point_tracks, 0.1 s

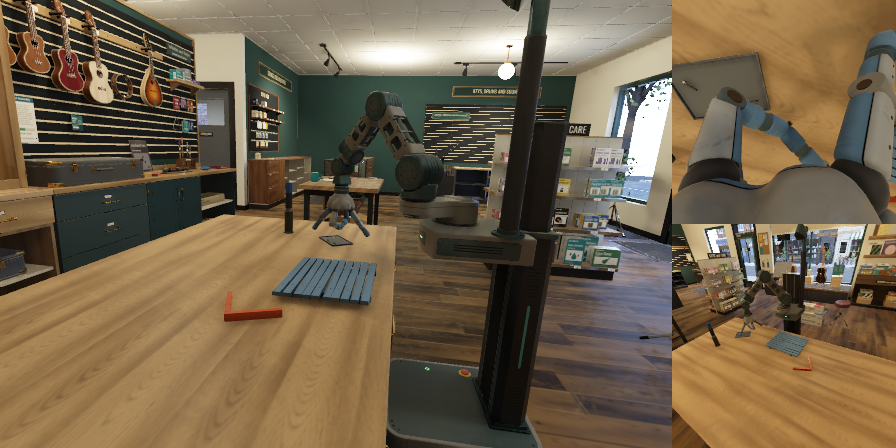R 14 35 1422, -5 98 18, -46 14 -88, 0, tips 0 -6 127, 119 0 143, 0 7 127, -115 0 146. Base. Camera 398, 4 -98 -21
0: (339.9, 202.0, 1.400)
1: (339.6, 231.3, 1.431)
2: (337.3, 232.1, 1.413)
3: (0.000, -0.006, 0.127)
4: (0.119, 0.000, 0.143)
5: (0.000, 0.007, 0.127)
6: (-0.115, 0.000, 0.146)
base: (0.000, 0.000, 0.000)

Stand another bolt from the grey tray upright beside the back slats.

0: (343.6, 204.4, 1.354)
1: (343.9, 234.9, 1.380)
2: (340.6, 235.5, 1.365)
3: (0.000, -0.006, 0.126)
4: (0.119, 0.000, 0.142)
5: (0.000, 0.007, 0.126)
6: (-0.116, 0.000, 0.146)
